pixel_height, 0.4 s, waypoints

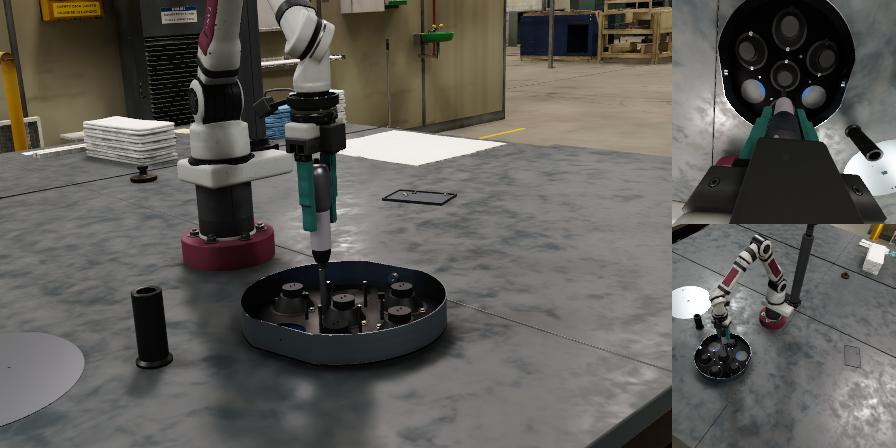R -35 280 1038, 0 100 2, -60 2 -80, 35. Camera 435, -1 27 96, 100 5 0

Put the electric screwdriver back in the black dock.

R319219152500500500465
